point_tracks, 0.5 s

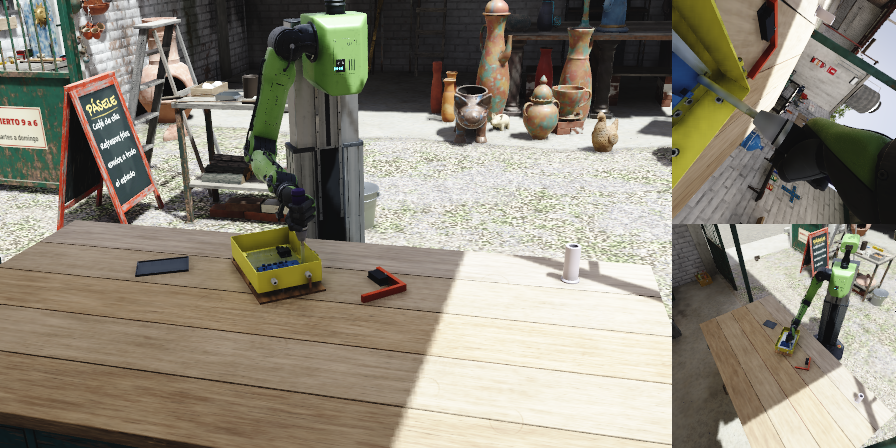R -116 -1 1750, -33 43 -84, 94 14 -30, 0, tips 36 65 102, 19 35 73, 6 33 72, -9 29 66. Base. Camera 1590, -3 -93 -37
0: (306.5, 203.2, 1.850)
1: (285.5, 222.1, 1.753)
2: (292.8, 223.2, 1.747)
3: (0.036, 0.065, 0.102)
4: (0.019, 0.035, 0.073)
5: (0.006, 0.033, 0.072)
6: (-0.009, 0.029, 0.066)
base: (0.000, 0.000, 0.000)

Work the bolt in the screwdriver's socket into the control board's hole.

0: (305.4, 203.2, 1.851)
1: (284.6, 222.7, 1.754)
2: (291.9, 223.7, 1.748)
3: (0.033, 0.069, 0.100)
4: (0.022, 0.045, 0.052)
5: (0.006, 0.045, 0.057)
6: (-0.010, 0.045, 0.056)
